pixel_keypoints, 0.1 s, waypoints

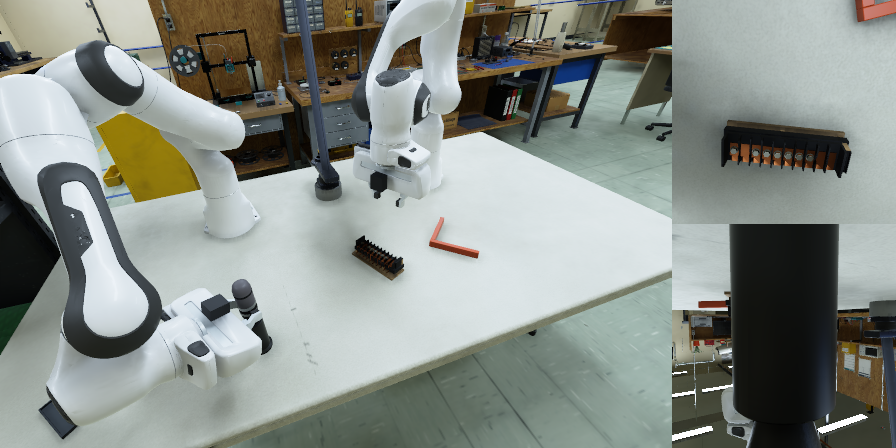R -173 166 605, 66 -25 71, -75 -35 57, 35. L 130 -66 780, 7 81 59, 74 35 -57, 56. Camera 1360, -7 -81 -59

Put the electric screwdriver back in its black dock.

R350678508414634524409627491 L552391500564467499538453499
